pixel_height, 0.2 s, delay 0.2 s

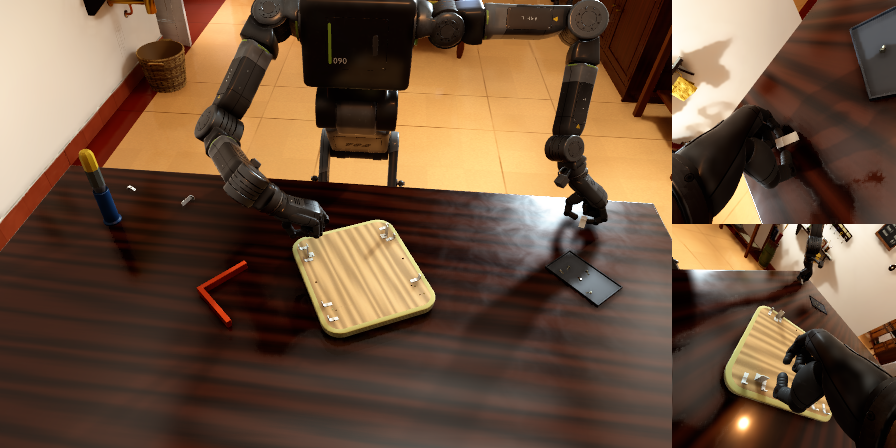R -70 841 860, 10 99 1, 97 -10 21, 5, tips 17 32 106, 18 62 108, 6 43 74, -10 40 66, -21 39 60. L 652 946 1015, -1 100 1, -89 -2 46, 10, tips 17 -29 106, 18 -65 108, 6 -43 74, -10 -40 66, -22 -39 59. Base. Camera 943, -1 68 73, 100 1 0

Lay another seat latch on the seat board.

R308235103500500500501t500500500i500500500m500500500r500500500l500500500 L578219000500500500498t500498500i500503500m500500500r500500500l501499501 B500500500
